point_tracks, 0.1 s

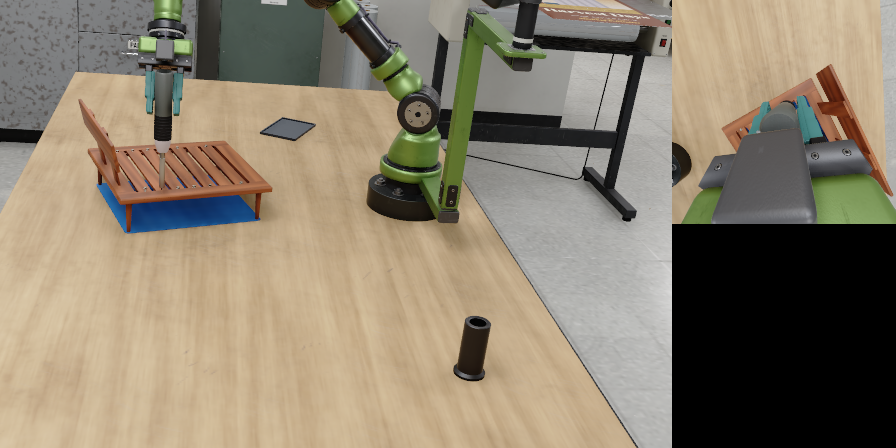R -312 -210 1677, -4 100 -4, -99 -5 -14, 36. Camera 748, 10 -91 -40
0: (165.4, 41.1, 1.683)
1: (177.9, 107.8, 1.681)
2: (146.3, 105.8, 1.673)

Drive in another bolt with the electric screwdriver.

0: (165.4, 43.8, 1.685)
1: (175.2, 110.3, 1.683)
2: (149.0, 108.7, 1.676)
